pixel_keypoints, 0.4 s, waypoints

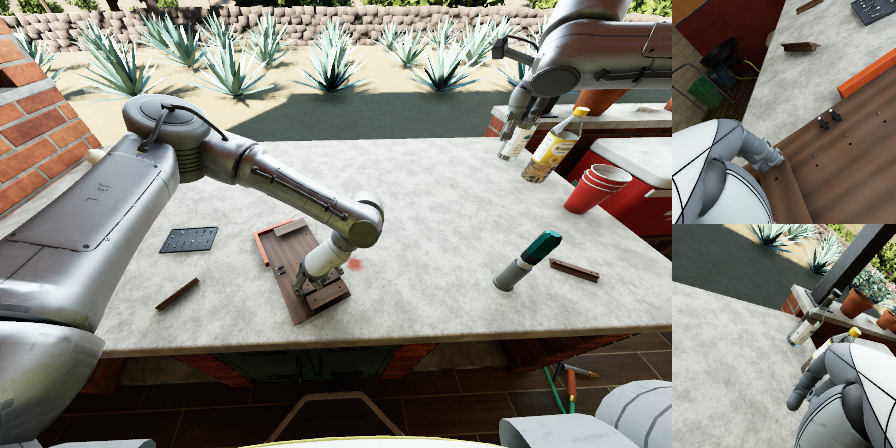R 387 -206 512, 0 69 72, 61 -57 55, 30, tips 14 19 123, 16 83 123, 7 47 80, -11 44 71. L -41 143 581, 2 66 75, 86 -39 32, 99, tips 9 6 134, 26 -109 136, 6 -108 136, -11 -47 60. Base. Camera 544, 0 -69 -72

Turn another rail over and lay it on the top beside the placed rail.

R701272500665370504669360497t500500500m500500500r500500500 L480543494501566493465594504t498488502i499507501m501506500r500500500 B500500500
